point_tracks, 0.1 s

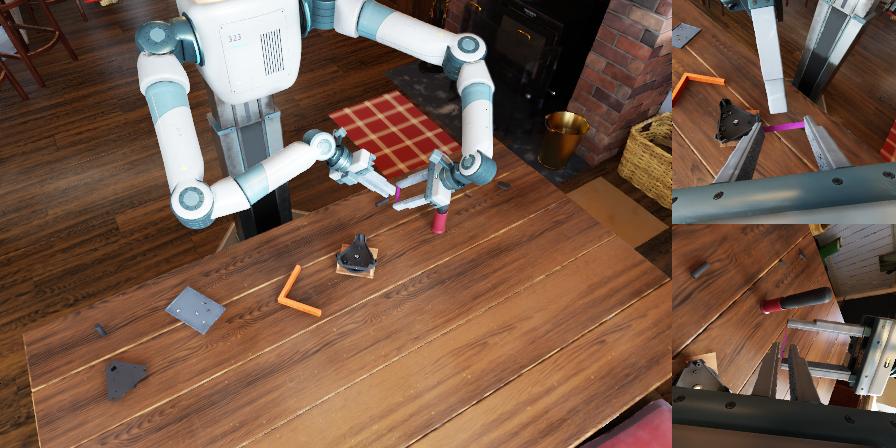R 146 -94 1376, 74 42 53, 64 -20 -74, 14. L 183 -82 1389, -64 22 74, 19 -89 42, 61. Base. Camera 1220, -2 -66 -75
0: (356.4, 169.6, 1.312)
1: (382.7, 191.3, 1.388)
2: (391.4, 188.2, 1.363)
10: (432.4, 182.5, 1.300)
11: (401.2, 182.0, 1.406)
12: (397.3, 206.7, 1.372)
base: (0.000, 0.000, 0.000)

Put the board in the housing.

0: (358.6, 170.5, 1.315)
1: (384.6, 192.0, 1.392)
2: (393.3, 188.9, 1.367)
10: (432.4, 182.5, 1.300)
11: (401.1, 182.5, 1.405)
12: (397.4, 206.3, 1.372)
